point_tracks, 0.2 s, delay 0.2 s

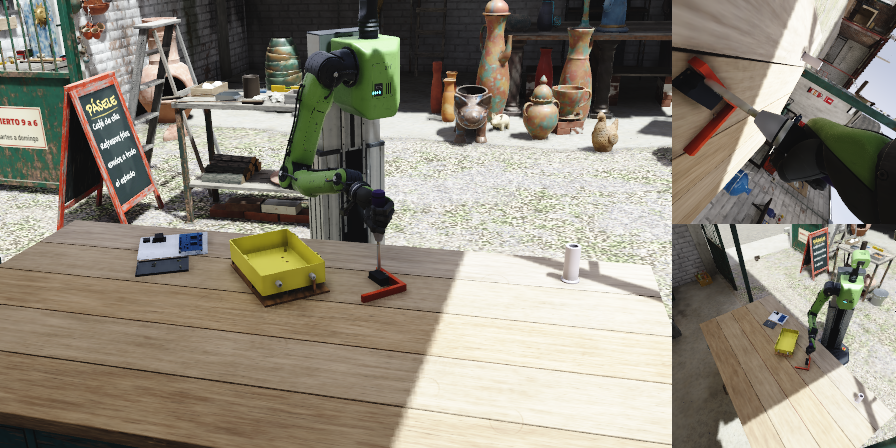R 103 6 1778, -17 50 -85, 98 16 -10, 0, tips 36 65 102, 19 35 72, 5 34 71, -9 30 67. Base. Camera 1590, -3 -93 -37
0: (380.1, 203.3, 1.880)
1: (371.0, 224.7, 1.779)
2: (378.6, 225.9, 1.777)
3: (0.036, 0.065, 0.102)
4: (0.019, 0.035, 0.072)
5: (0.005, 0.034, 0.071)
6: (-0.009, 0.030, 0.067)
base: (0.000, 0.000, 0.000)

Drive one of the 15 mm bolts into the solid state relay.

0: (380.0, 204.3, 1.882)
1: (370.9, 226.0, 1.781)
2: (378.6, 227.3, 1.779)
3: (0.033, 0.075, 0.096)
4: (0.021, 0.043, 0.055)
5: (0.005, 0.044, 0.054)
6: (-0.010, 0.042, 0.049)
